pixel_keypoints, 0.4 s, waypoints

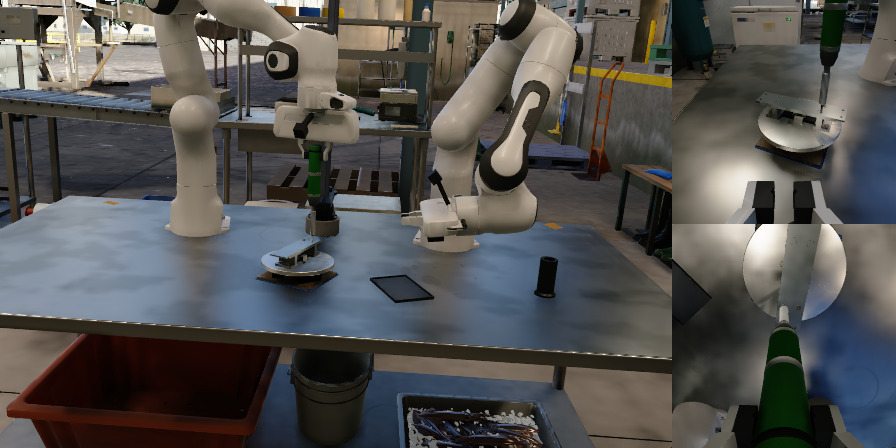R -49 -162 1542, -4 96 27, -94 -13 31, 30. L 160 -11 1497, -99 5 9, 7 -26 96, 11. Camera 1309, 4 -96 -27

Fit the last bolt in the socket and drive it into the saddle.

R480320501482398504474397498 L622487500569489500569494500
